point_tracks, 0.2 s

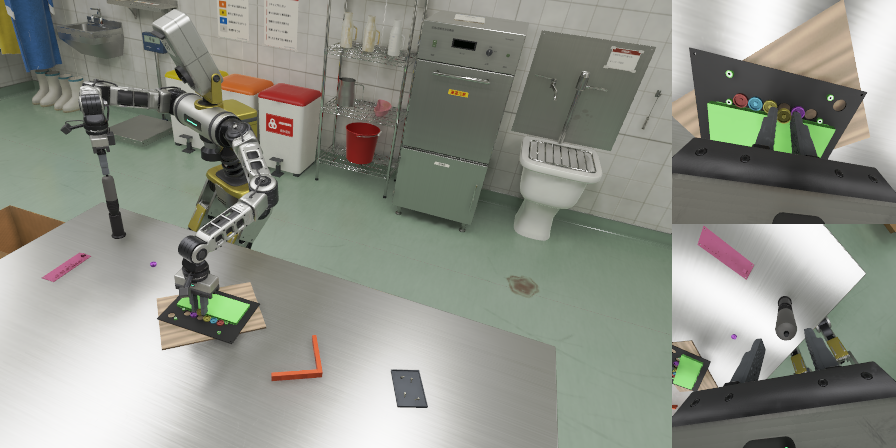R -759 -187 1506, -9 84 54, -47 -51 72, 56. L -390 242 1315, -8 84 53, -95 -23 22, 19. Base. Camera 986, 9 -84 -53
0: (96.4, 131.2, 1.441)
1: (104.7, 170.8, 1.478)
2: (102.1, 161.1, 1.533)
10: (195.4, 274.9, 1.251)
11: (192.7, 305.8, 1.320)
12: (204.8, 309.6, 1.311)
base: (0.000, 0.000, 0.000)

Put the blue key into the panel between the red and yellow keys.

0: (96.3, 131.2, 1.441)
1: (104.7, 170.8, 1.478)
2: (102.1, 161.1, 1.533)
10: (195.4, 275.3, 1.252)
11: (194.3, 306.7, 1.319)
12: (203.2, 309.5, 1.313)
